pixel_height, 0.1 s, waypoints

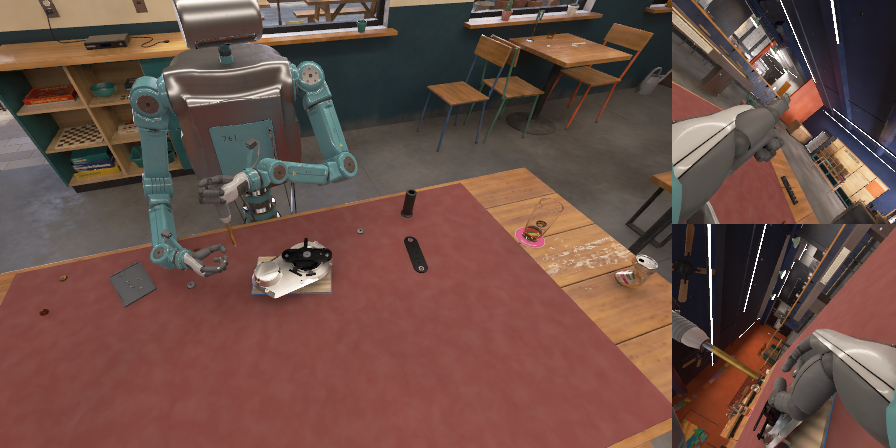R -312 718 589, 91 -20 37, 38 3 -93, 5, tips 18 33 107, 18 61 108, 6 43 74. L -352 486 598, -99 -8 -14, -14 4 99, 0, tips 65 -95 79, 22 -40 74, 5 -39 73. Base. Camera 850, 0 71 70, 100 -1 0

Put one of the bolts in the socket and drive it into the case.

R233254127498505508501t500499500i500500500m500500500 L201190360501500499500t499499500i500499495m500498494 B500500500
